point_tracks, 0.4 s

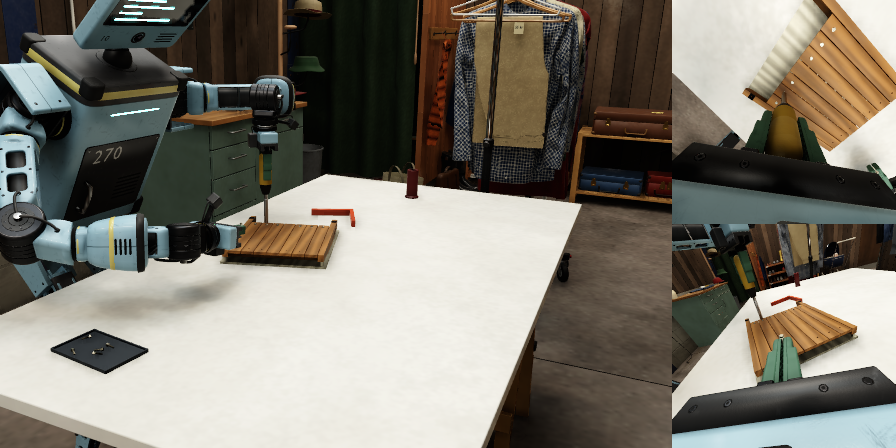R -228 14 1535, 41 -10 90, 91 13 -40, 2. L -193 -136 1788, -2 96 29, 31 28 -91, 34. Base. Camera 1328, 2 -96 -29
0: (207.7, 235.0, 1.426)
1: (233.9, 228.2, 1.539)
2: (241.8, 229.5, 1.530)
10: (264.0, 129.4, 1.754)
11: (266.6, 175.3, 1.763)
12: (262.5, 171.2, 1.813)
base: (0.000, 0.000, 0.000)

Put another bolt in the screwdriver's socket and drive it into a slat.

0: (207.6, 235.0, 1.426)
1: (234.2, 228.2, 1.539)
2: (241.4, 229.4, 1.531)
10: (264.1, 121.9, 1.747)
11: (266.4, 167.7, 1.761)
12: (263.0, 164.4, 1.802)
